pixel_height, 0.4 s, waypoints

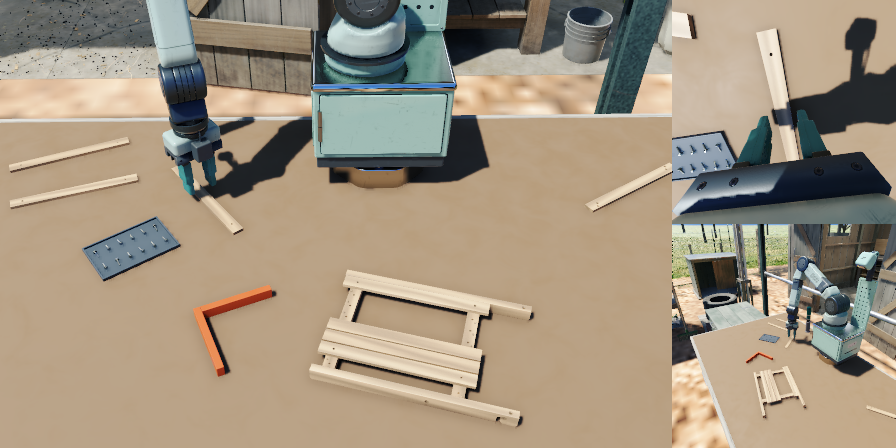R -268 882 1098, 0 100 -1, 80 0 61, 36. Camera 915, 0 67 74, 100 0 0

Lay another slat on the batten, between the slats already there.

R200190010500500500500
